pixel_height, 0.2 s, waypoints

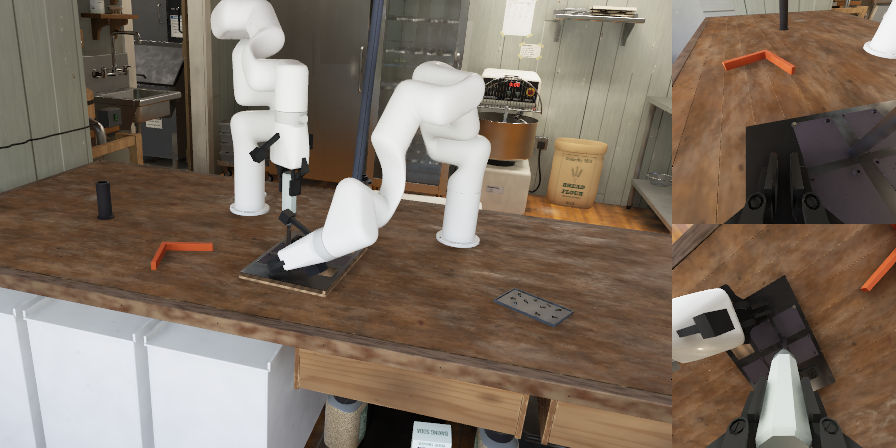R -92 390 1320, 1 100 0, -66 0 75, 34. L -106 562 1232, -70 54 46, 55 0 84, 12. Camera 604, 2 35 94, 100 -5 0

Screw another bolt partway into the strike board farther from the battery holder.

R289182215500500500466 L278264037500500499499
